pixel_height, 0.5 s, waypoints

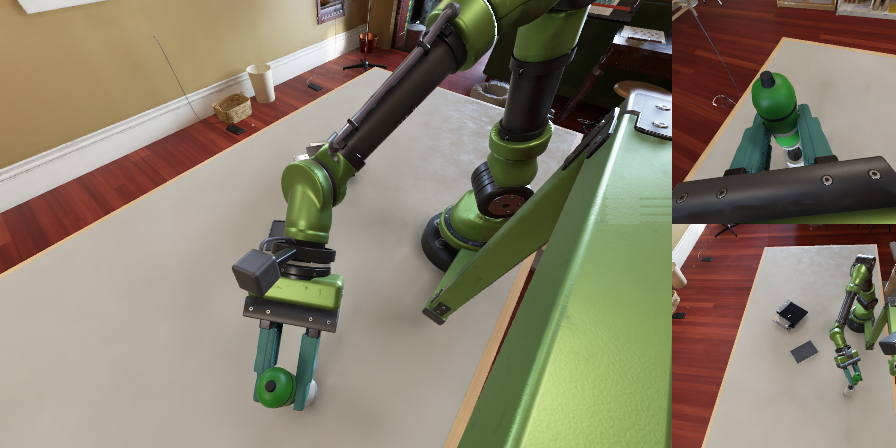R -56 307 11, -15 54 -83, -99 -1 16, 31. Camera 537, 0 81 59, 100 0 0

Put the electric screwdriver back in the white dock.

R290386179500500500469
